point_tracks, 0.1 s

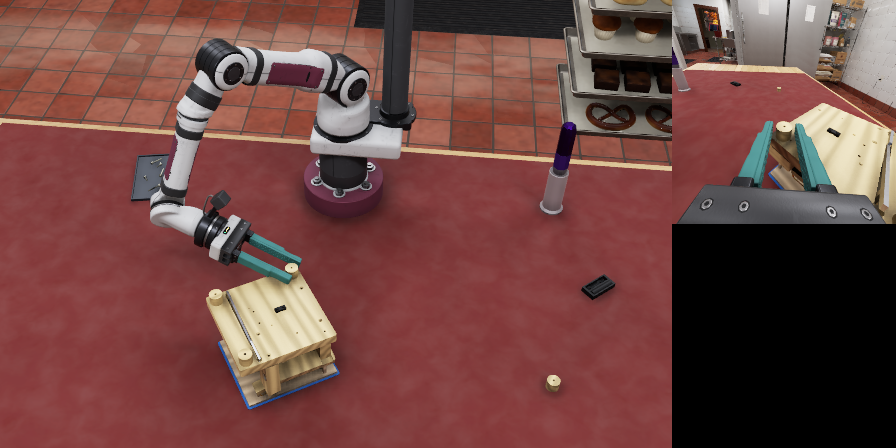R -82 79 1476, 90 43 -9, -38 65 -66, 31. Camera 1224, -1 -71 -70
0: (227.9, 238.3, 1.487)
1: (294.5, 258.1, 1.493)
2: (282.3, 278.1, 1.460)

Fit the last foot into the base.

0: (227.8, 237.2, 1.485)
1: (295.0, 256.0, 1.493)
2: (281.6, 278.0, 1.456)
